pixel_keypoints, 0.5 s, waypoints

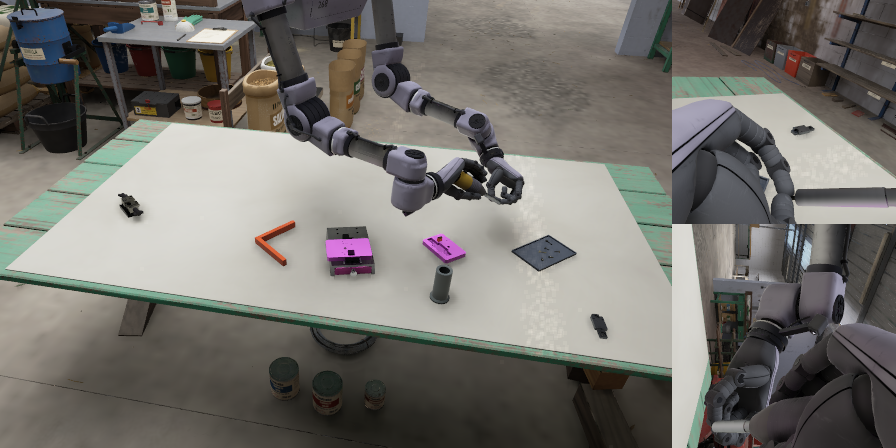R 350 -89 1216, 90 33 28, 16 -85 51, 26, tips 15 26 124, 22 66 126, 5 66 125, -12 59 122, -31 61 109. L 434 -49 1280, -34 92 -20, -88 -23 42, 0, tips 16 -40 108, 21 -51 109, 5 -44 67, -12 -41 60, -27 -39 54. Base. Camera 827, 1 -82 -58

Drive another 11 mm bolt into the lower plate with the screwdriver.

R597419499638453502638438496t505539483i498476491m499488495r500500500l499501500 L675411497t500498500i500502499m500500500r500500500l500500500 B500500500
